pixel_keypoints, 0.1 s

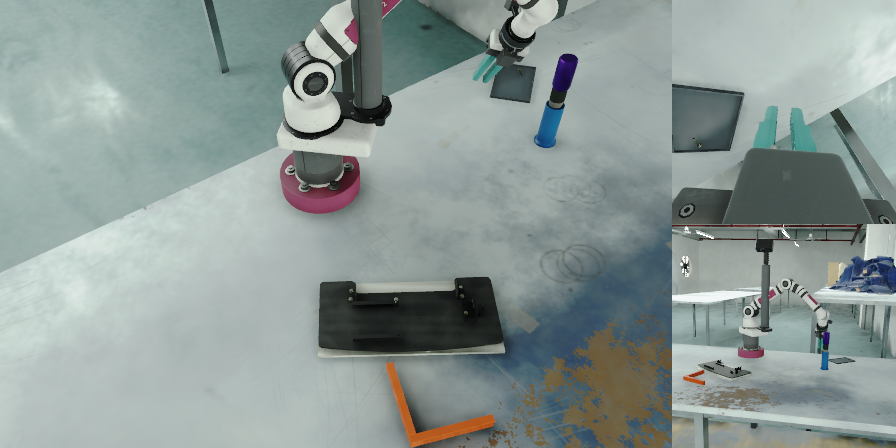R 338 -343 1287, -21 30 93, -97 -18 -16, 13. Camera 857, -6 -65 -76

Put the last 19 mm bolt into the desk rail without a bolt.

R680219521663269519650265520
